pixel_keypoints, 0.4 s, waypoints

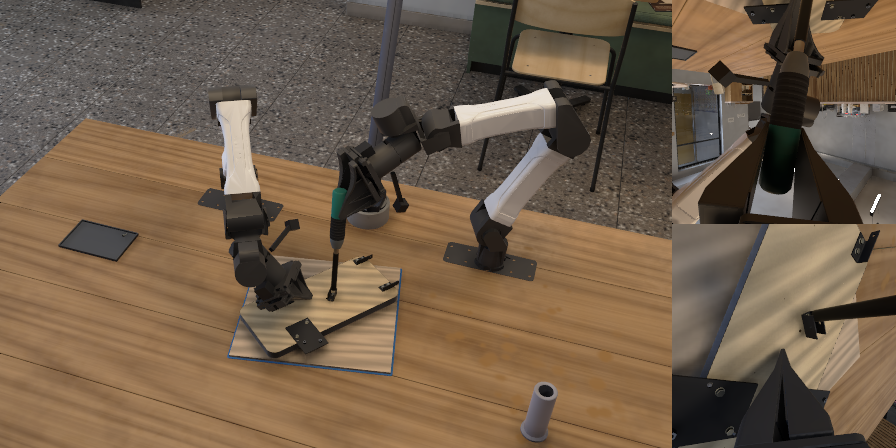R -56 142 1555, 59 69 41, 77 -33 -54, 0. L 10 -24 1489, -81 58 -9, 39 43 -81, 30. Camera 1150, 1 -77 -64

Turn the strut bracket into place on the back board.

R435543500 L548430480502494491495479485
